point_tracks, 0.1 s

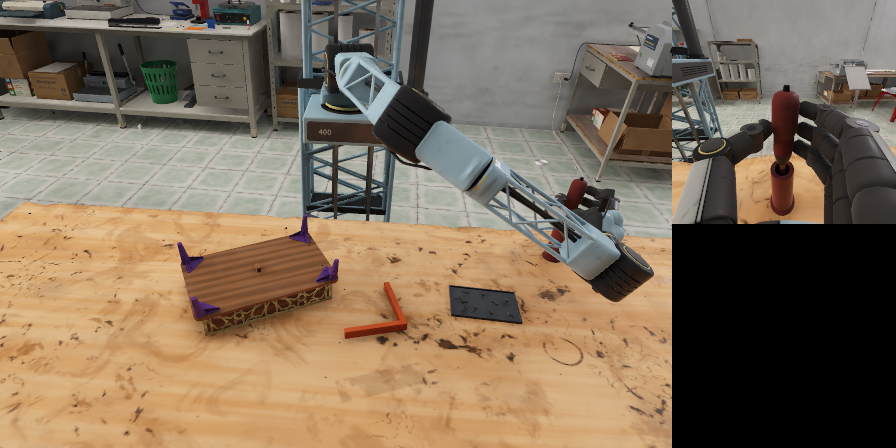R 559 -51 1049, 17 -50 85, 98 15 -11, 30, tips 0 -27 175, 30 26 177, 0 26 178, -30 23 177. Camera 702, 2 -83 -56
0: (589.4, 227.3, 0.947)
1: (562.3, 199.5, 1.051)
2: (584.4, 202.6, 1.046)
3: (0.000, -0.027, 0.175)
4: (0.030, 0.026, 0.177)
5: (0.000, 0.026, 0.178)
6: (-0.030, 0.023, 0.177)

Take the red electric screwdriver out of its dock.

0: (595.9, 211.1, 0.925)
1: (570.9, 184.9, 1.028)
2: (586.7, 187.0, 1.025)
3: (0.000, -0.007, 0.168)
4: (0.030, 0.014, 0.174)
5: (0.000, 0.016, 0.174)
6: (-0.030, 0.015, 0.174)
